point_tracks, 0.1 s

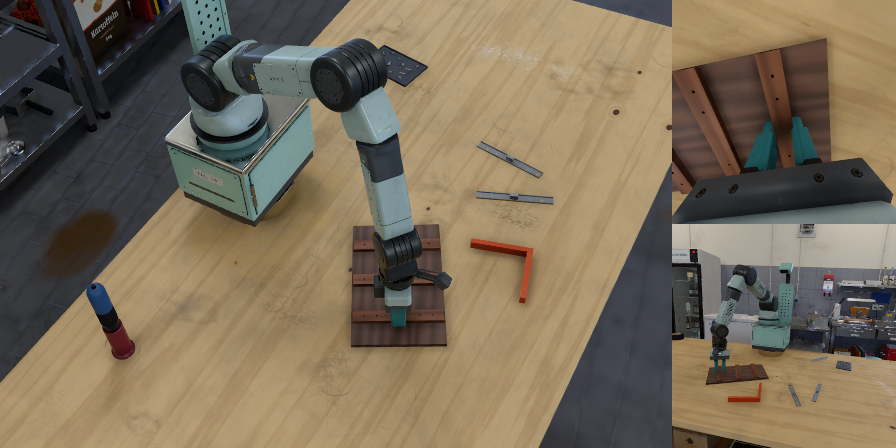R 125 181 1718, 6 64 77, -3 77 -64, 25. Camera 1465, -6 -64 -77
0: (396.8, 277.6, 1.626)
1: (397.0, 303.6, 1.732)
2: (397.5, 322.1, 1.703)

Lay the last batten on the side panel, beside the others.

0: (396.8, 277.6, 1.626)
1: (397.0, 300.4, 1.737)
2: (397.5, 325.5, 1.698)
